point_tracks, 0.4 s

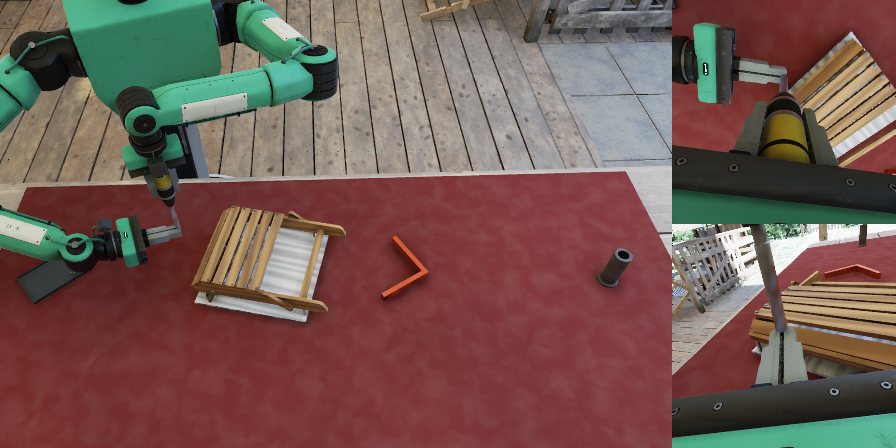R -373 17 1305, 92 -22 34, 39 72 -58, 2. L -364 -76 1198, 0 64 77, 92 -30 25, 34. Base. Camera 1136, 1 -64 -77
0: (120.2, 242.5, 1.264)
1: (173.2, 227.0, 1.311)
2: (175.3, 233.9, 1.298)
10: (150.0, 145.7, 1.106)
11: (176.6, 183.9, 1.205)
12: (151.6, 191.1, 1.192)
base: (0.000, 0.000, 0.000)

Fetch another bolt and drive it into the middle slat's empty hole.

0: (120.2, 242.1, 1.264)
1: (173.3, 226.6, 1.309)
2: (175.2, 232.8, 1.298)
10: (149.3, 145.4, 1.105)
11: (168.1, 185.9, 1.200)
12: (158.6, 188.6, 1.195)
